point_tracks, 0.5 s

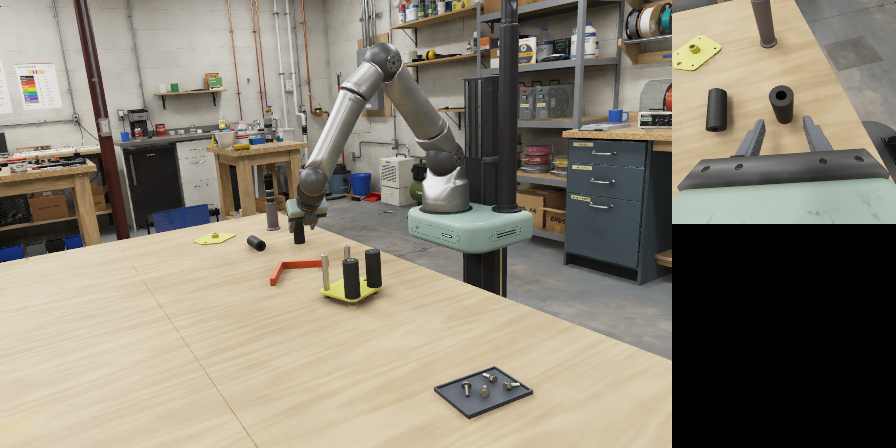R -102 8 1494, -20 54 82, 94 -15 32, 54. Base. Camera 426, -7 -97 -24
0: (306.8, 202.7, 1.396)
1: (288.7, 227.7, 1.482)
2: (312.7, 224.0, 1.506)
base: (0.000, 0.000, 0.000)

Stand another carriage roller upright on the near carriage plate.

0: (304.8, 209.9, 1.426)
1: (287.2, 234.0, 1.512)
2: (310.7, 230.2, 1.536)
